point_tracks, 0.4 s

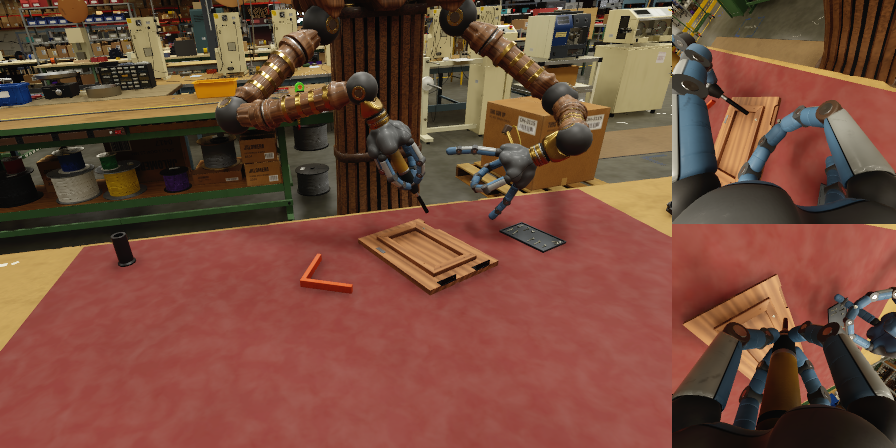R 205 -123 1150, 49 78 38, 70 -9 -71, 25, tips 0 -22 178, 23 -1 178, 2 22 178, -21 2 179. L 401 -116 1210, -73 35 58, 32 -58 75, 0, tips 0 8 163, 124 0 173, 0 -8 163, -124 0 173. Base. Camera 589, -5 -89 -44
0: (389.1, 142.5, 1.104)
1: (401.5, 180.5, 1.166)
2: (414.7, 177.8, 1.134)
3: (0.000, -0.022, 0.178)
4: (0.023, -0.001, 0.178)
5: (0.002, 0.022, 0.178)
6: (-0.021, 0.002, 0.179)
10: (510.7, 166.0, 1.140)
11: (471.0, 182.0, 1.217)
12: (470.5, 185.5, 1.202)
13: (0.000, 0.008, 0.163)
14: (0.124, 0.000, 0.173)
15: (0.000, -0.008, 0.163)
16: (-0.124, 0.000, 0.173)
base: (0.000, 0.000, 0.000)

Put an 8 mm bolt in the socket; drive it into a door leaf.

0: (373.0, 125.4, 1.138)
1: (398.5, 156.4, 1.187)
2: (405.1, 153.5, 1.161)
3: (0.000, 0.006, 0.160)
4: (-0.014, 0.000, 0.153)
5: (0.000, -0.014, 0.154)
6: (0.017, 0.000, 0.152)
10: (510.1, 163.1, 1.153)
11: (470.3, 181.8, 1.218)
12: (470.7, 184.8, 1.202)
13: (0.000, 0.005, 0.161)
15: (0.000, -0.004, 0.160)
base: (0.000, 0.000, -0.001)
